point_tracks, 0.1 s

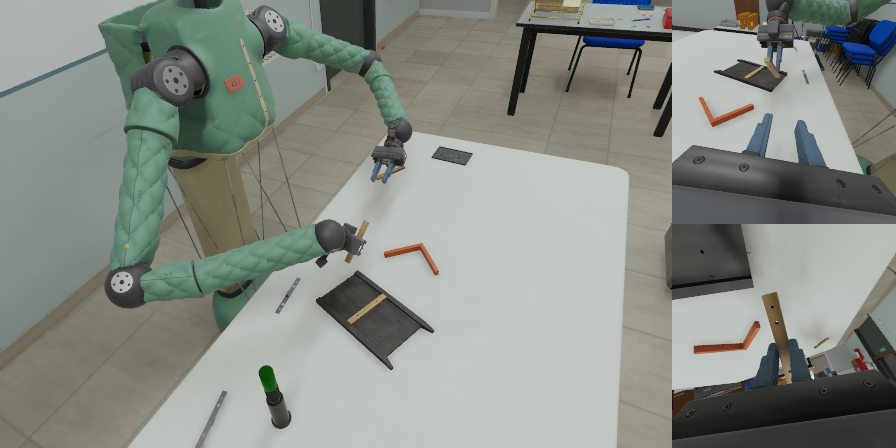R 60 53 1312, 38 10 92, -82 -42 38, 15. L 146 -154 1476, -39 85 -36, -84 -18 50, 32. Camera 1011, -8 -76 -65
0: (340.3, 237.9, 1.202)
1: (359.9, 243.2, 1.305)
2: (350.1, 238.1, 1.319)
10: (390.5, 149.7, 1.519)
11: (371.3, 176.5, 1.489)
12: (385.1, 178.5, 1.463)

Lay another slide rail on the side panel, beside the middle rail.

0: (339.7, 237.9, 1.186)
1: (353.0, 254.8, 1.286)
2: (347.8, 251.5, 1.295)
10: (389.8, 141.3, 1.540)
11: (372.9, 171.5, 1.540)
12: (385.5, 173.4, 1.509)
